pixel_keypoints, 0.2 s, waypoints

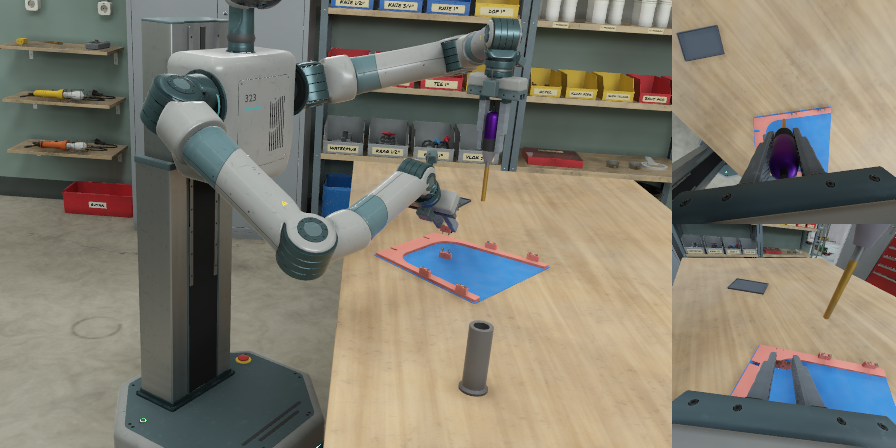R 269 1 1787, 39 39 84, 84 23 -49, 28. L 366 -186 1746, -5 94 33, 81 23 -54, 34. Base. Camera 632, 6 -94 -33

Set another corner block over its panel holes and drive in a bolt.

R599462527611491520618493527 L658306500655382505647380495 B500500500
